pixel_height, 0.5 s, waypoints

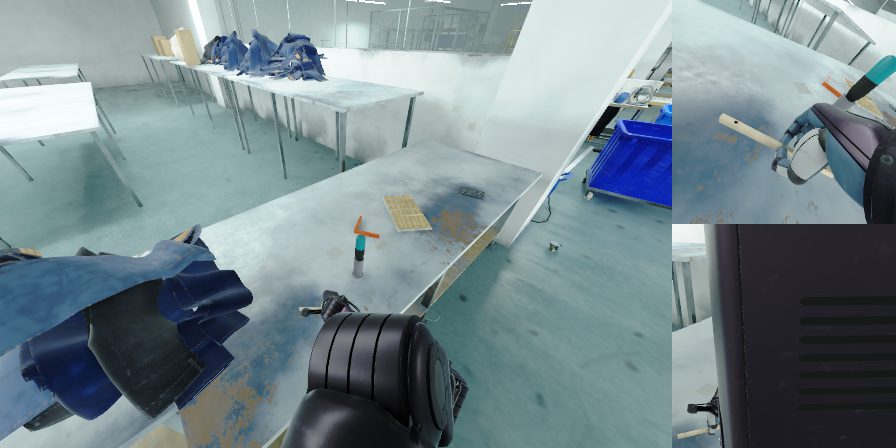R -42 720 425, -22 97 5, 9 -3 100, 0, tips 15 31 90, 16 45 92, 6 37 55, -8 35 49, -18 34 45. Base. Head -70 39. Camera 788, 0 63 78, 100 0 0

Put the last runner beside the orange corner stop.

R321272260t500503498i501496498m500500500r500500500l500500500 B500500500 E500500
